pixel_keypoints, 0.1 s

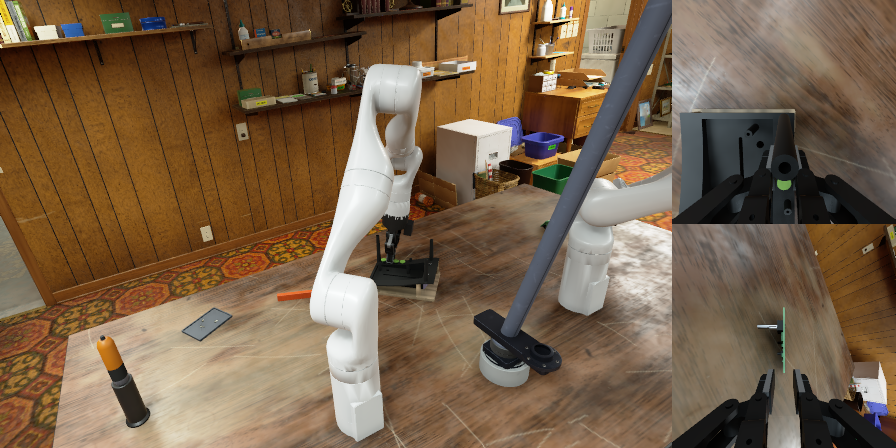R 825 -33 1331, -41 33 85, -2 -93 36, 20. L 169 91 1241, -3 88 48, 33 -45 83, 15. Camera 708, -9 -89 -44

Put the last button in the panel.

L558491500555536505552549495
